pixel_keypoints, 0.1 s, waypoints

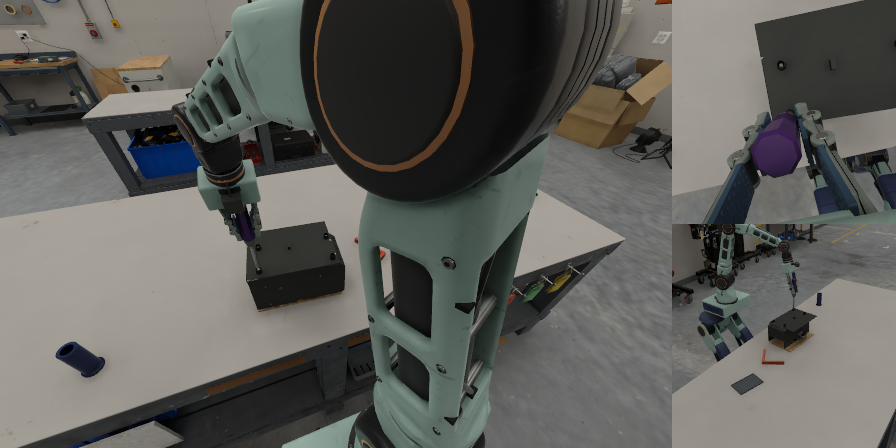R -208 15 587, -9 57 82, 95 -21 25, 28. Base. Camera 691, 0 -76 -65

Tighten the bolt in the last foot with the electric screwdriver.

R398458499406511505415508493 B500501500
